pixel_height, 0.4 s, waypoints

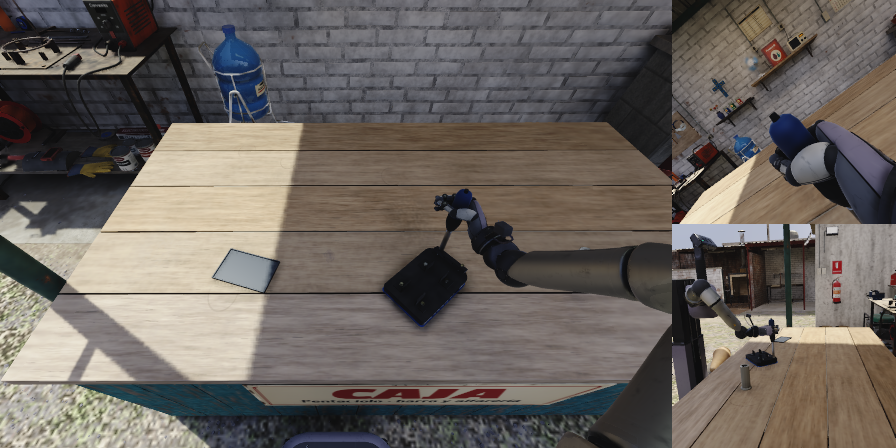R 230 463 458, -87 3 50, 50 0 87, 0, tips 12 40 101, 18 39 104, 4 39 102, -9 35 98. Base. Head 0 50. Camera 663, 0 77 64, 100 0 0

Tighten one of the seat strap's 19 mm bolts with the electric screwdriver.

R438202195499500501500t510522488i497474482m500495497r500499499 B500500500
